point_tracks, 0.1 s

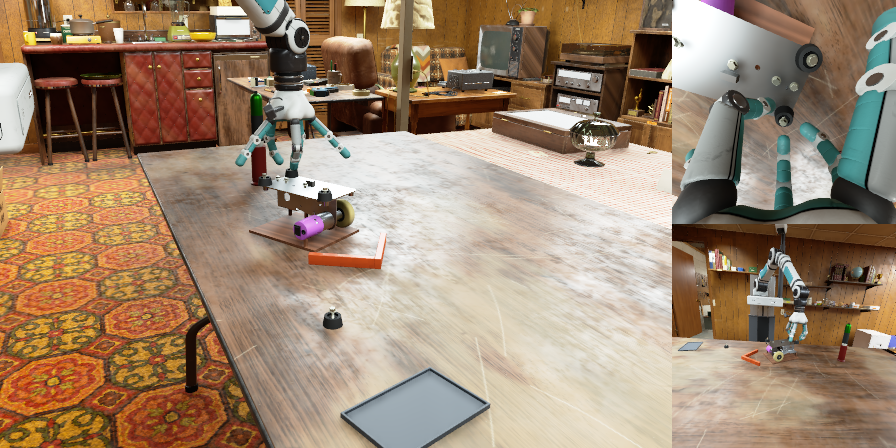R -97 -136 1247, -1 94 35, -30 -33 89, 43, tips 0 -30 147, 112 -36 130, 17 24 147, -18 24 146, -113 -37 129. Base. Camera 437, 0 -94 -35
0: (288.2, 102.6, 1.206)
1: (293.0, 162.8, 1.219)
2: (286.0, 155.9, 1.275)
3: (0.000, -0.030, 0.147)
4: (0.112, -0.036, 0.130)
5: (0.017, 0.024, 0.147)
6: (-0.018, 0.024, 0.146)
7: (-0.113, -0.037, 0.129)
base: (0.000, 0.000, 0.000)

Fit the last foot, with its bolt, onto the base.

0: (290.5, 93.5, 1.173)
1: (294.6, 155.6, 1.185)
2: (288.7, 148.7, 1.243)
5: (0.018, 0.024, 0.147)
7: (-0.113, -0.036, 0.129)
